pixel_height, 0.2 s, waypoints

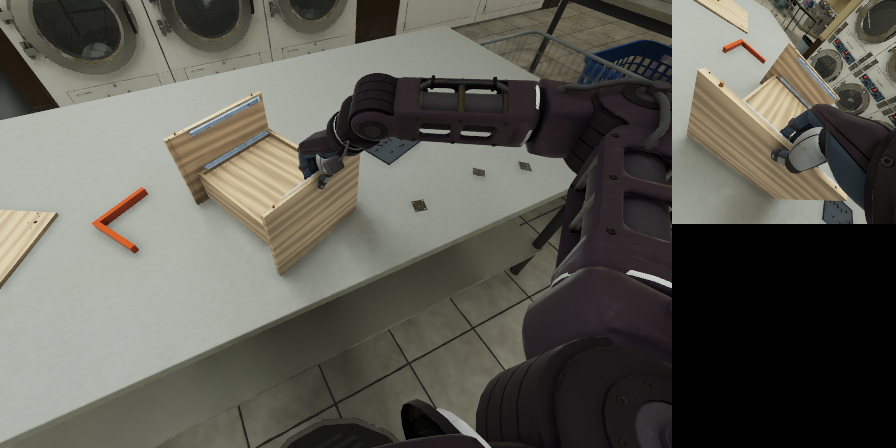R -32 397 412, 0 100 0, -77 0 63, 3, tips 14 32 103, 18 48 104, 2 48 104, -11 49 103, -22 53 92. Base. Head -26 51. Camera 568, 0 78 62, 100 0 0

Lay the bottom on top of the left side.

R317180173501500501507t500495500i500504500m500505500r500504500l501504500 B500500500 E501500
